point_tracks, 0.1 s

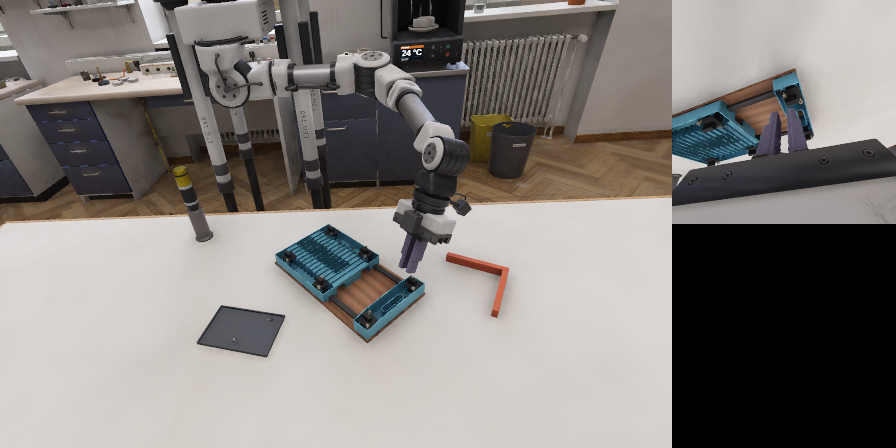R 146 82 721, -23 91 34, 56 41 -72, 10. Base. Camera 573, -8 -81 -58
0: (426.2, 208.4, 0.680)
1: (402.1, 259.9, 0.732)
2: (412.6, 267.3, 0.710)
base: (0.000, 0.000, 0.000)

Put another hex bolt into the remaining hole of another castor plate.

0: (397.5, 206.2, 0.676)
1: (383.5, 261.1, 0.725)
2: (391.8, 267.4, 0.699)
